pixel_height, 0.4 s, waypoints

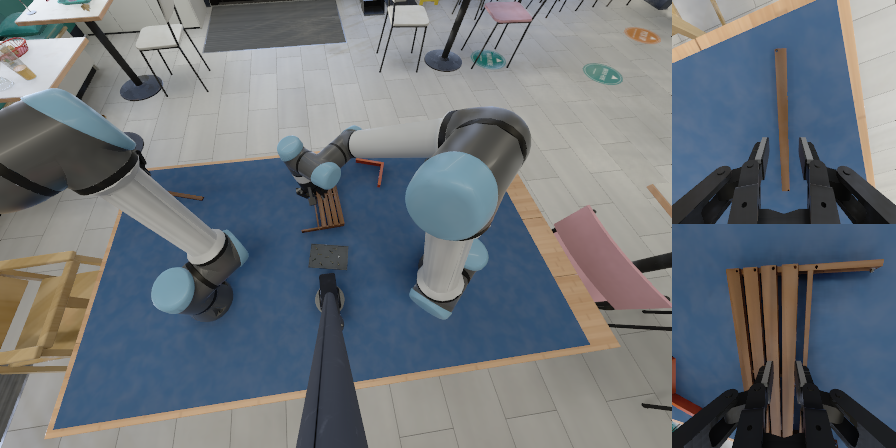R -72 760 487, 22 97 4, -96 22 -17, 24. L -775 723 560, 0 100 0, 21 0 98, 34. Camera 842, 0 90 43, 100 0 0

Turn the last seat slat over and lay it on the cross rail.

R317194092500500500500 L141174120
